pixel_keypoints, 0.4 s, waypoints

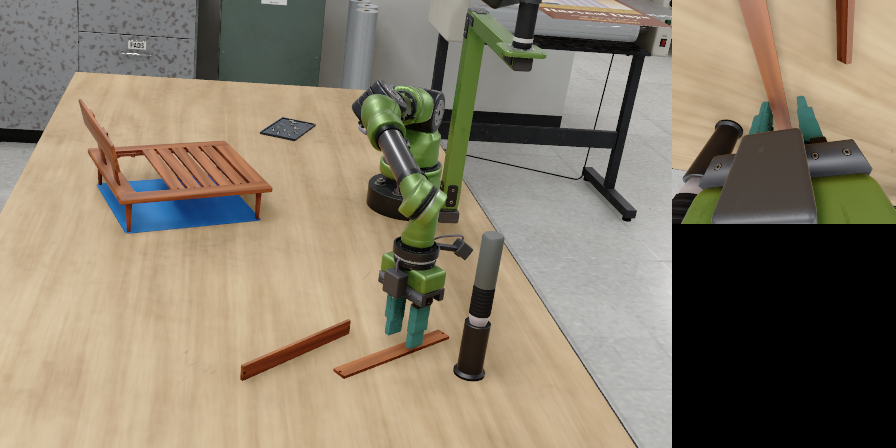R 106 168 1443, -10 91 40, -64 -36 68, 36. Camera 748, 10 -91 -40

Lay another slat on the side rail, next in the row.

R580571499
